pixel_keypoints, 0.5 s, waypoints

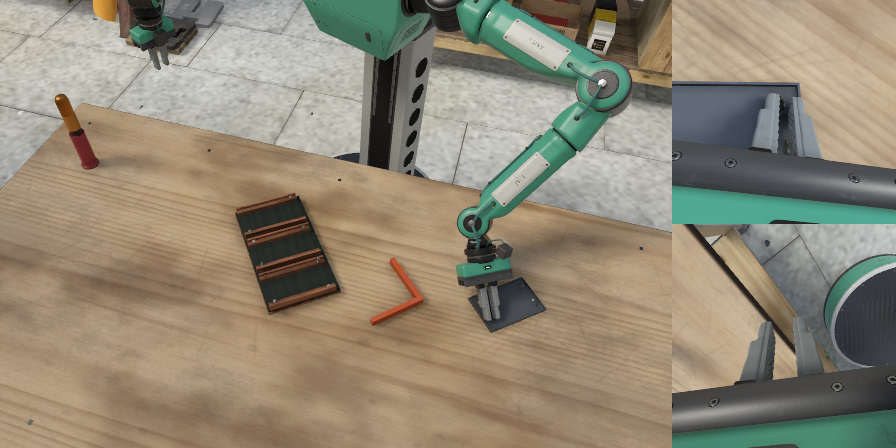R -498 -460 1625, -1 64 77, 68 -57 47, 18. L 346 200 1268, 18 98 2, -97 18 -15, 10. Base. Camera 1122, 0 -64 -77

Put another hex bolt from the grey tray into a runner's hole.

R315202500 L644553501648634501658631500
